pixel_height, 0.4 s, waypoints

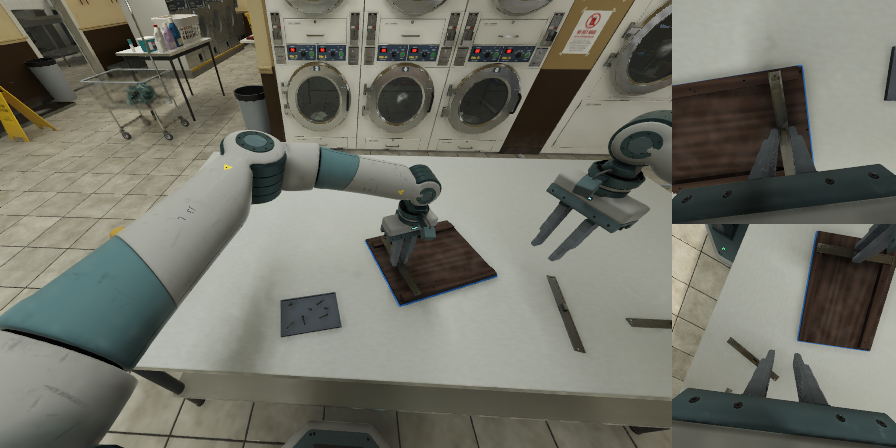R 478 428 362, 0 100 0, -30 0 96, 34. L 180 568 438, 0 100 0, -96 0 -29, 21. Base. Camera 606, 0 70 72, 100 0 0

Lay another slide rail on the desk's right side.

R555255164500479500508 L399251072500500500500 B500500500
